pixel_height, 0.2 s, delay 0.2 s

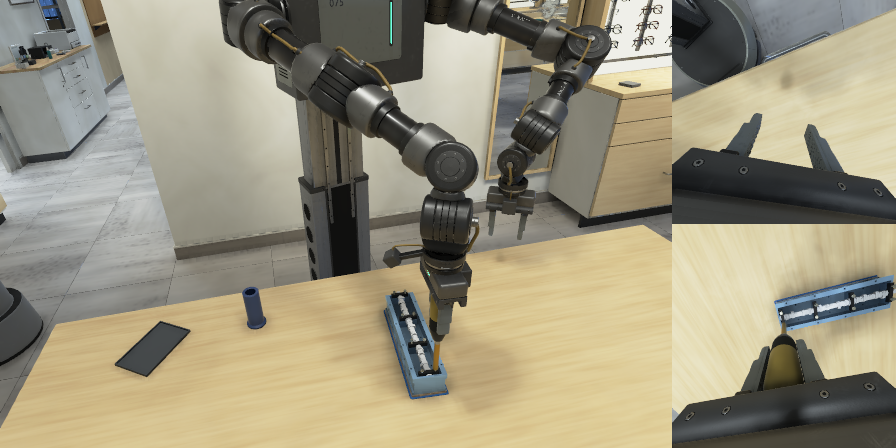R 149 553 584, 0 100 0, -11 0 99, 35. L 408 628 977, 0 100 0, 92 0 -39, 60. Base. Camera 744, -3 51 86, 100 7 0

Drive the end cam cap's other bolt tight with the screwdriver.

R437320187500500500490 L505231116 B500500500
